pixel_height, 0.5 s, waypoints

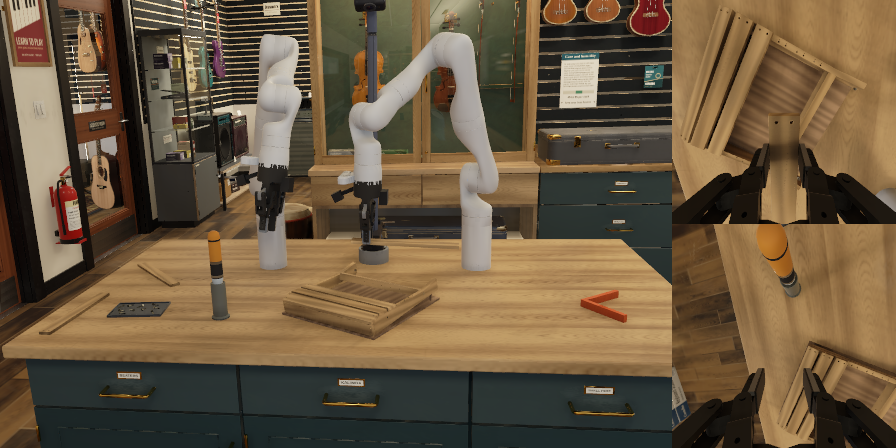R -186 372 1533, -14 98 -14, 31 18 93, 43. L 68 434 1625, -3 100 2, 20 -2 98, 31. Camera 633, -1 24 97, 100 4 0

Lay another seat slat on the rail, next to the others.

R222210307508465502509 L341252146499543501491
